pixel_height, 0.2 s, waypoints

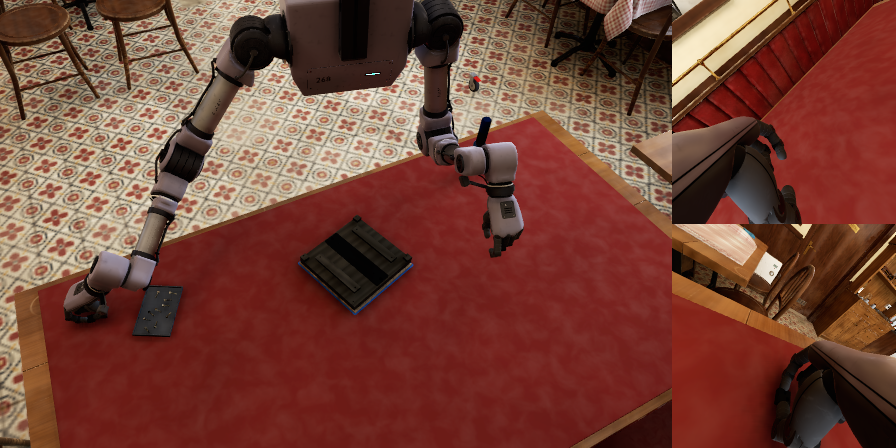R -632 1205 677, 0 100 -1, -100 0 -5, 5, tips 15 31 108, 22 58 109, 5 44 65, -12 41 58, -27 38 53. L 386 1042 793, 0 100 0, -18 0 98, 20, tips 15 -22 109, 23 -70 109, 5 -43 74, -11 -40 66, -27 -37 59. Base. Camera 1205, 0 77 64, 100 0 0

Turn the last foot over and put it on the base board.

R088315017500500500495t502513495i499487492m500500498r500501498l500501498 L491240180500500500501t500500500m500500500r500500500l500500500 B500500500
